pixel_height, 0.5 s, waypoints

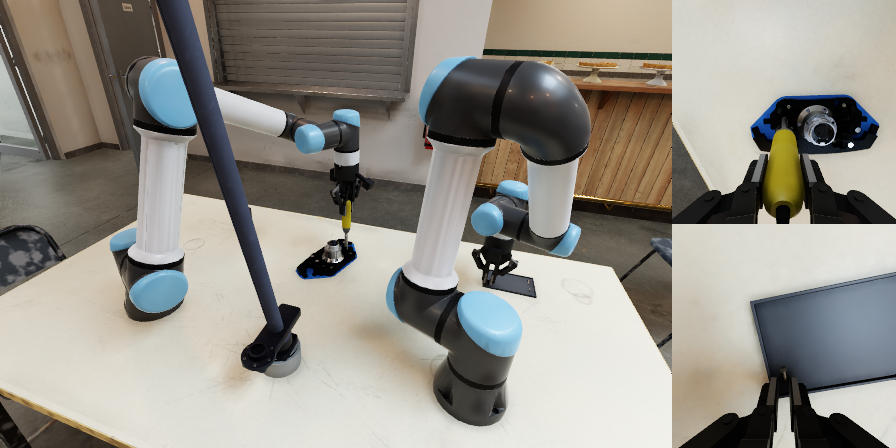R 469 647 865, 0 100 1, 86 1 -52, 10. L 39 499 1027, 2 100 0, -63 2 -77, 29. Camera 682, 0 48 88, 100 -1 0

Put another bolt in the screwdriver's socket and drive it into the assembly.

R489276032 L345207179500500500491
